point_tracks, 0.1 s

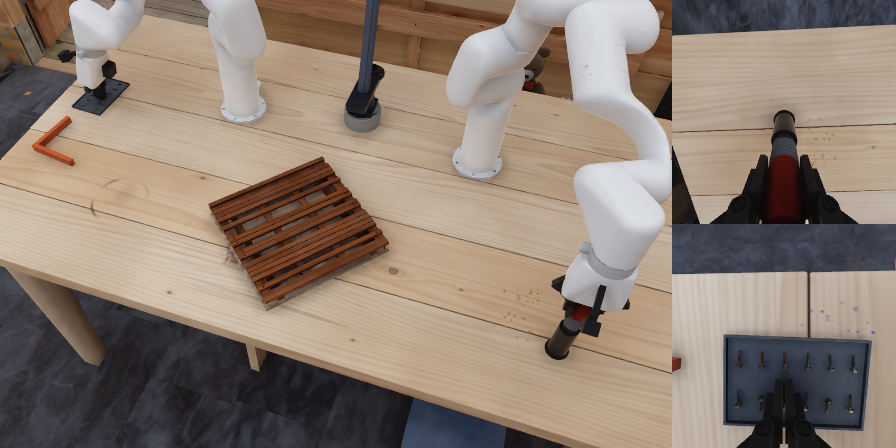R -670 -377 1700, -19 56 81, 34 -73 59, 2. L 448 153 1093, 1 62 78, -93 -28 23, 32. Camera 1122, -1 -62 -78
0: (92.6, 56.8, 1.603)
1: (96.3, 92.3, 1.694)
2: (100.7, 87.6, 1.706)
10: (603.4, 269.9, 0.999)
11: (566.5, 302.6, 1.099)
12: (595.7, 311.4, 1.087)

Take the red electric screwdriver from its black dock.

0: (92.6, 56.8, 1.603)
1: (96.4, 92.1, 1.694)
2: (100.5, 87.8, 1.706)
10: (603.5, 269.6, 0.998)
11: (575.5, 305.0, 1.095)
12: (586.8, 308.4, 1.090)
